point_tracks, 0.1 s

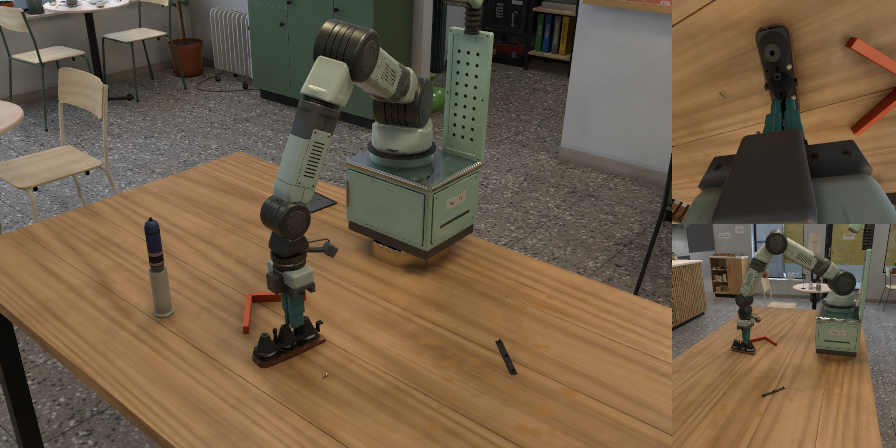R -83 188 1453, 5 91 42, -60 -31 74, 8. Camera 883, -1 -89 -45
0: (288.7, 264.4, 1.403)
1: (297.3, 320.4, 1.443)
2: (289.5, 314.8, 1.464)

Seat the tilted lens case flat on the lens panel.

0: (290.6, 265.8, 1.400)
1: (296.9, 320.5, 1.445)
2: (291.2, 316.2, 1.460)
